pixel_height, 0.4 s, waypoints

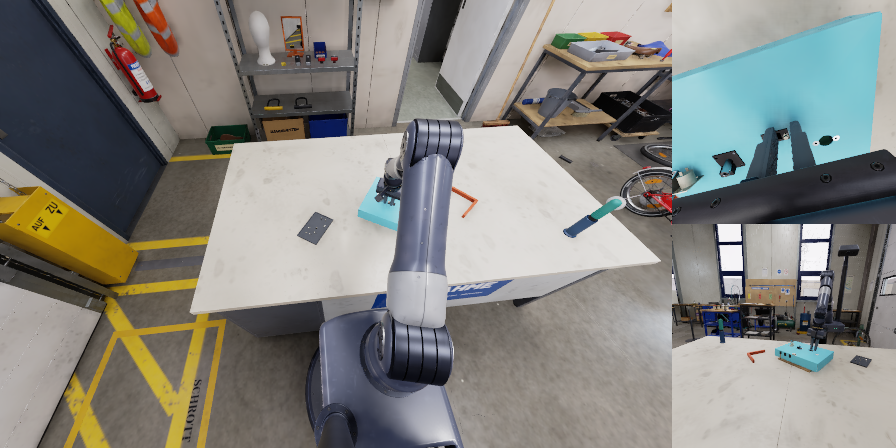R 225 719 640, 10 98 20, -90 0 44, 17. Base. Head -6 54. Camera 801, 0 81 59, 100 0 0

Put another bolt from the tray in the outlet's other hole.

R382199108493474487504 B500500500
